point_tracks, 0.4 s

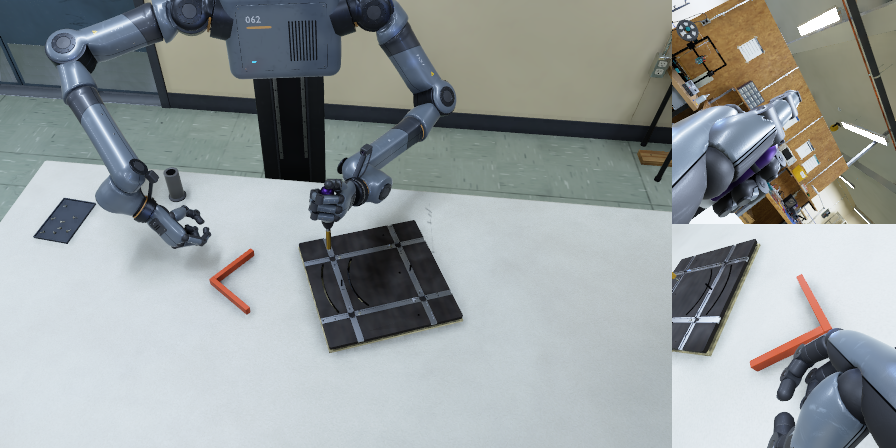R -320 6 1387, 64 -7 76, 36 91 -22, 2, tips 17 33 108, 25 60 109, 6 44 75, -13 41 66. L -72 -62 1171, -96 -7 -29, -21 -54 81, 0, tips 69 -94 79, 25 -47 84, 6 -36 73, -13 -37 72. Base. Camera 1087, 0 -69 -73
0: (161.2, 229.1, 1.295)
1: (202.8, 221.3, 1.389)
2: (205.6, 229.4, 1.384)
3: (0.017, 0.033, 0.108)
4: (0.025, 0.060, 0.109)
5: (0.006, 0.044, 0.075)
6: (-0.013, 0.041, 0.066)
10: (355.1, 197.8, 1.205)
11: (299.4, 190.7, 1.179)
12: (300.9, 195.6, 1.163)
13: (0.069, -0.094, 0.079)
14: (0.025, -0.047, 0.084)
15: (0.006, -0.036, 0.073)
16: (-0.013, -0.037, 0.072)
base: (0.000, 0.000, 0.000)

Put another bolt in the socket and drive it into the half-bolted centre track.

0: (158.2, 225.4, 1.282)
1: (185.1, 220.3, 1.398)
2: (190.4, 227.0, 1.394)
10: (375.5, 205.3, 1.200)
11: (320.1, 200.2, 1.171)
12: (322.3, 205.1, 1.155)
13: (0.067, -0.095, 0.079)
14: (0.025, -0.046, 0.081)
15: (0.006, -0.038, 0.070)
16: (-0.013, -0.038, 0.069)
